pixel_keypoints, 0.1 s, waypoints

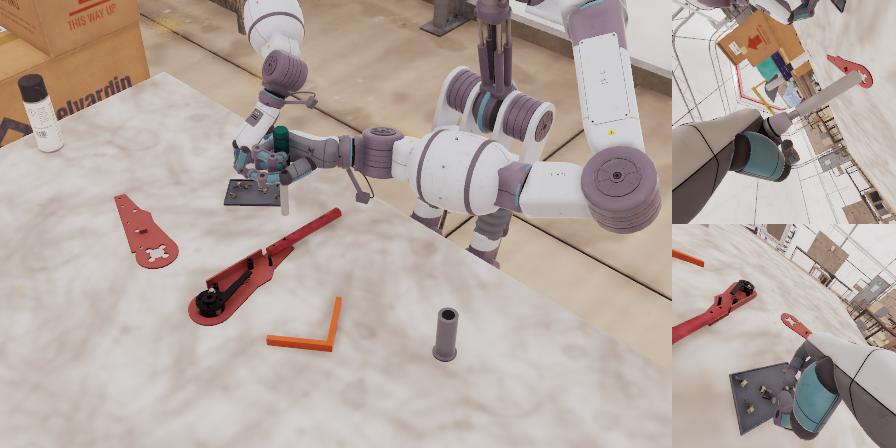R -189 -128 1898, 2 75 66, -76 44 -47, 5, tips 24 39 134, 27 76 136, 8 54 93. L -159 -96 1462, -79 41 -45, 61 58 -54, 0, tips 47 -77 128, 30 -51 80, 8 -50 80. Base. Camera 1970, -3 -75 -66

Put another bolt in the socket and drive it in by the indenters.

R420359497428418496422422498t500499501i500500500m500500499 L466386499417427500412418500t499498498i501492494m500500499 B500500500
